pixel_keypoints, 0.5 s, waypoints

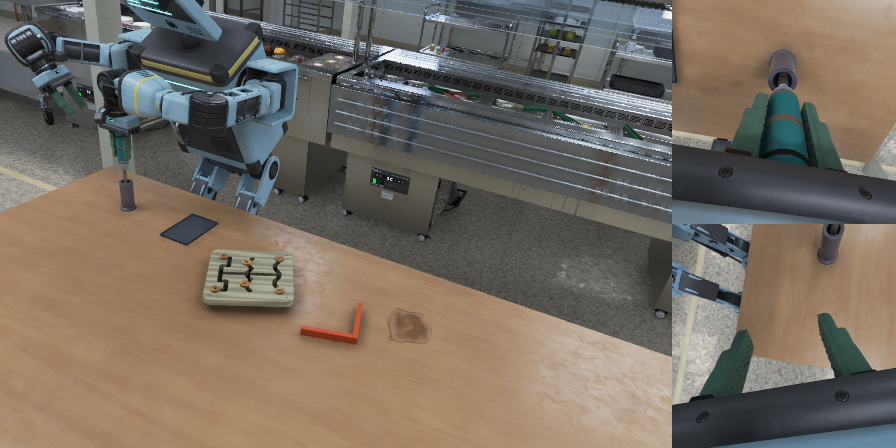R -791 -354 1609, 48 79 38, -10 48 -87, 60. L -624 -205 1544, -11 87 49, -90 -30 33, 30. Base. Camera 838, 11 -86 -50

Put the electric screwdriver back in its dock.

R213272500 L284357514285414511291416517 B500500500
